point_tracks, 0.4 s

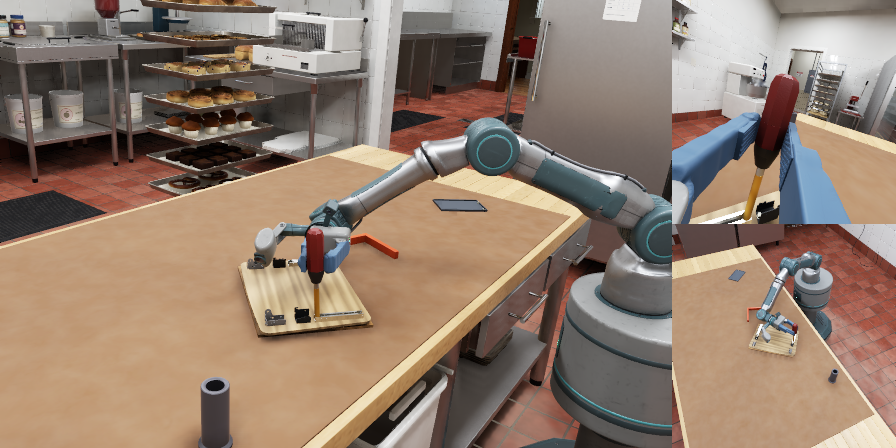R -52 70 1114, -17 31 -94, -99 -6 15, 30. Base. Camera 609, 7 -93 -36
0: (319.0, 239.4, 1.226)
1: (320.1, 262.2, 1.110)
2: (293.2, 260.2, 1.118)
base: (0.000, 0.000, 0.000)

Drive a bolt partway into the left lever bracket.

0: (327.2, 240.3, 1.231)
1: (321.7, 259.3, 1.115)
2: (311.0, 257.1, 1.117)
